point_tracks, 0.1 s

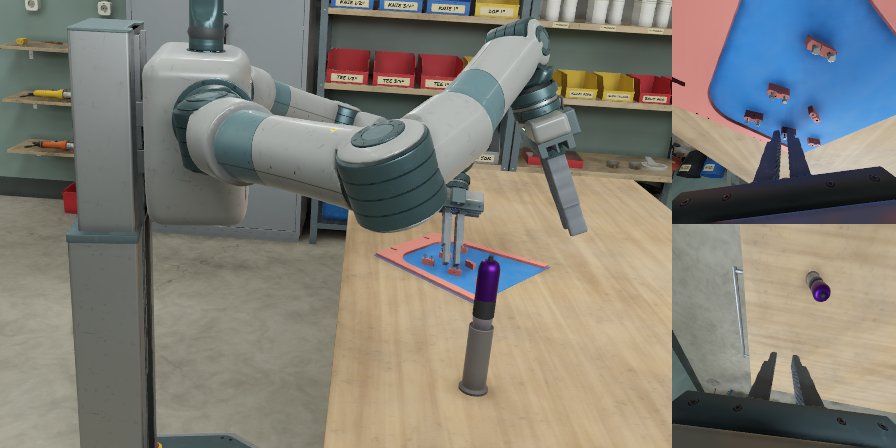R 338 -3 1047, 36 90 23, 6 -26 96, 27. L 259 80 1651, -10 93 -34, 99 13 7, 12. Base. Camera 632, 6 -94 -33
0: (546.9, 143.1, 1.020)
1: (576.4, 225.6, 1.024)
2: (567.9, 217.0, 1.070)
10: (452.8, 209.2, 1.692)
11: (457.2, 259.6, 1.652)
12: (443.3, 257.8, 1.650)
base: (0.000, 0.000, 0.000)

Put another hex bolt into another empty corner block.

0: (546.8, 143.2, 1.020)
1: (576.4, 225.6, 1.024)
2: (567.9, 217.0, 1.070)
10: (453.4, 205.8, 1.690)
11: (457.9, 256.2, 1.650)
12: (444.0, 254.3, 1.648)
